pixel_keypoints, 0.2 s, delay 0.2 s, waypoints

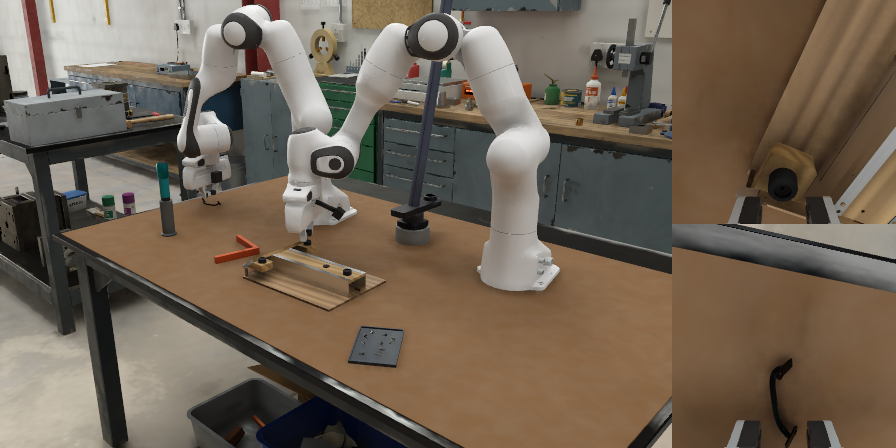R -443 -109 2307, 1 95 33, 56 -28 78, 30. L -80 27 1785, 1 95 32, -29 31 -91, 29. Camera 686, -1 -95 -33

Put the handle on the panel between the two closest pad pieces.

R371402500 L468444497467512498472503498
